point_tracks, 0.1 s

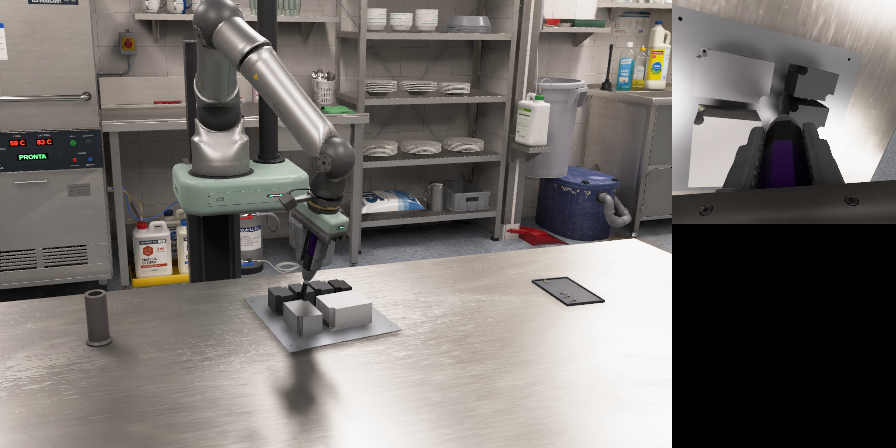R -52 70 1368, -22 85 47, -64 -49 59, 31. Base. Camera 595, 2 -96 -29
0: (321.8, 206.2, 1.311)
1: (317.0, 265.1, 1.353)
2: (301.2, 251.9, 1.383)
base: (0.000, 0.000, 0.000)

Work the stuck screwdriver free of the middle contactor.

0: (322.2, 209.5, 1.312)
1: (315.3, 266.7, 1.358)
2: (302.8, 256.0, 1.381)
